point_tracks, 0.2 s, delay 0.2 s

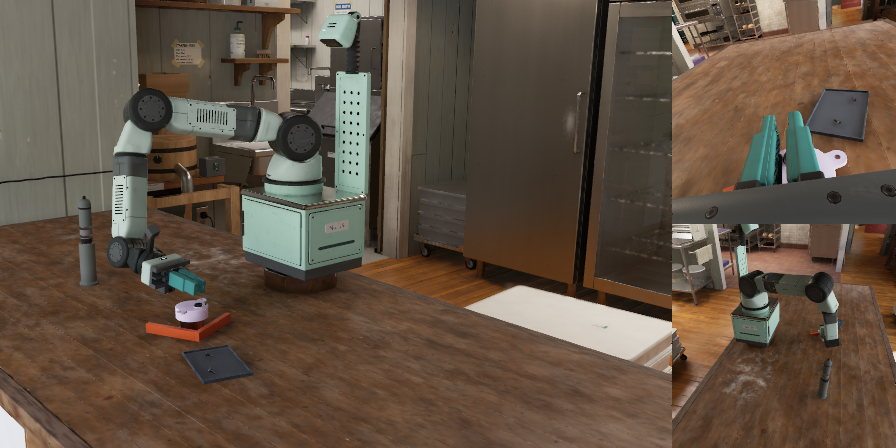R -296 132 1594, 79 30 -54, -60 17 -78, 11. Camera 597, 1 -97 -23
0: (157.7, 266.4, 1.659)
1: (200.6, 283.6, 1.606)
2: (189.5, 287.1, 1.581)

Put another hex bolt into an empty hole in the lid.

0: (137.4, 269.9, 1.635)
1: (180.3, 287.3, 1.582)
2: (168.8, 290.9, 1.558)
